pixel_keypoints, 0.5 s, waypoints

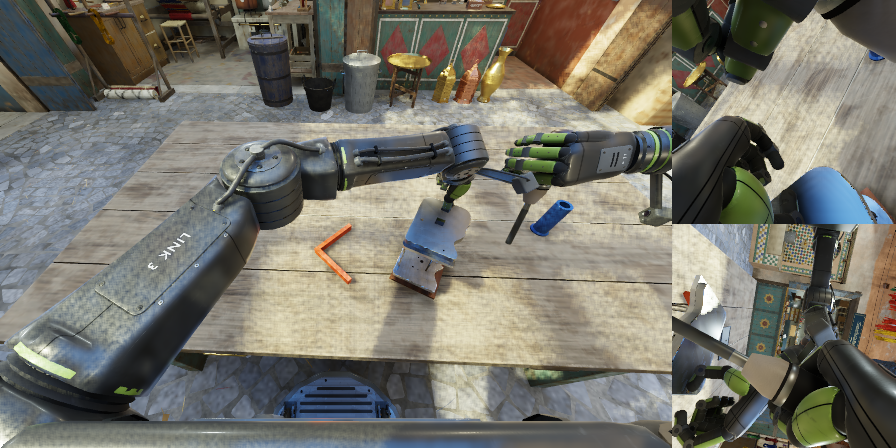R 315 -101 431, -54 -23 81, -83 32 -47, 0, tips 15 42 123, 21 49 125, 4 45 122, -12 47 122, -28 49 109. L 270 -51 565, 3 62 79, -59 65 -48, 11, tips 18 -28 106, 18 -66 108, 6 -43 74, -10 -40 66, -22 -40 59. Base. Head 0 50. Camera 556, 0 -64 -77

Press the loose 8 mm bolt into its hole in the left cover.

R768418502674412502668416502t508524489i497473485m501499499l501499500 L629402513608468514612460508t496496499i500500500m500500499r500500500l500500499 B500500501
